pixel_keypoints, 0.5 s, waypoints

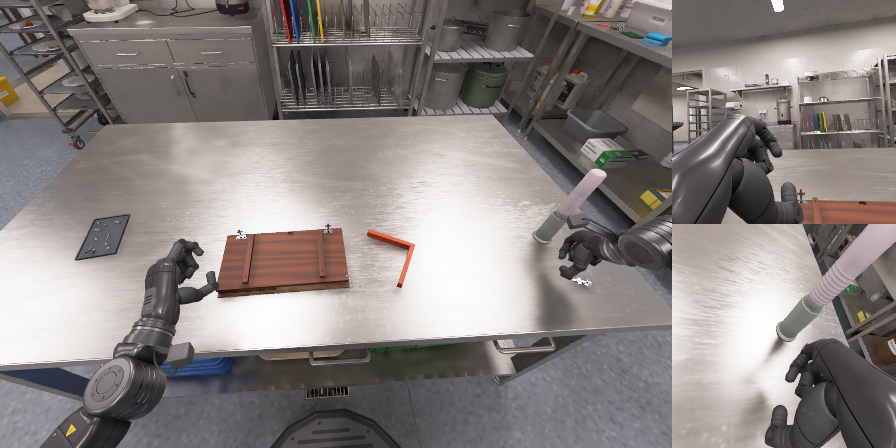R 529 98 648, -12 69 71, 48 -58 65, 17, tips 17 24 106, 17 69 108, 6 44 74, -10 41 66, -22 39 59. L -247 73 534, 36 -28 89, 40 91 12, 19, tips 17 -23 106, 17 -71 108, 7 -43 75, -10 -40 66, -22 -39 60. Base. Camera 600, 0 -67 -74

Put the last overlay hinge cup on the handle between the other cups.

R796529488755587496754565498t500500501i500500500m500500500r500500500l500500500 L314600501379570502367539501t500501500i500500500m500500500r500500500l500500500 B500500500
